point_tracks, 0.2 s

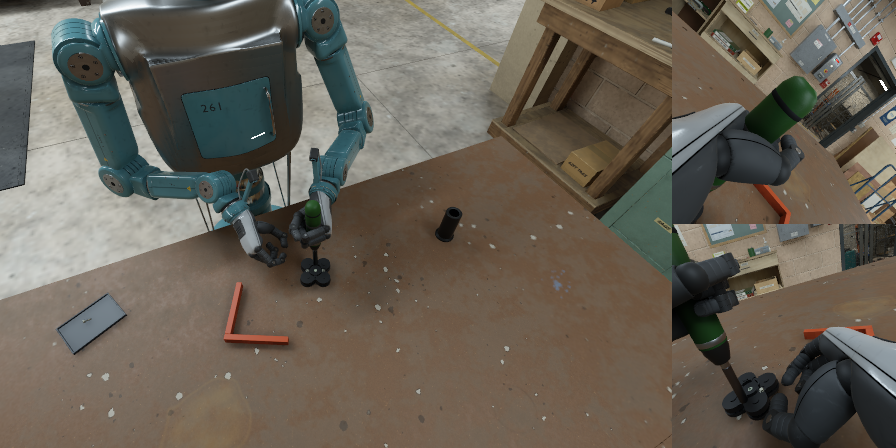R -113 66 823, 80 39 45, -4 79 -61, 5, tips 18 33 106, 18 62 108, 6 43 74. L -99 33 710, -79 49 -37, -61 -68 39, 0, tips 35 -64 102, 20 -38 67, 5 -38 66. Base. Camera 744, 3 -61 -79
0: (238.8, 231.8, 0.770)
1: (287.2, 247.0, 0.831)
2: (285.9, 255.9, 0.816)
3: (0.018, 0.033, 0.106)
4: (0.018, 0.062, 0.108)
5: (0.006, 0.043, 0.074)
10: (332.9, 210.9, 0.754)
11: (282.9, 236.2, 0.713)
12: (288.5, 243.2, 0.706)
13: (0.035, -0.064, 0.102)
14: (0.020, -0.038, 0.067)
15: (0.005, -0.038, 0.066)
base: (0.000, 0.000, 0.000)

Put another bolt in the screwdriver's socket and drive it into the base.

0: (239.3, 232.5, 0.769)
1: (287.6, 247.7, 0.831)
2: (286.3, 256.5, 0.816)
4: (0.018, 0.061, 0.107)
5: (0.006, 0.043, 0.075)
10: (333.7, 217.6, 0.772)
11: (284.7, 241.6, 0.729)
12: (290.2, 248.6, 0.721)
13: (0.034, -0.065, 0.102)
14: (0.021, -0.046, 0.058)
15: (0.005, -0.047, 0.057)
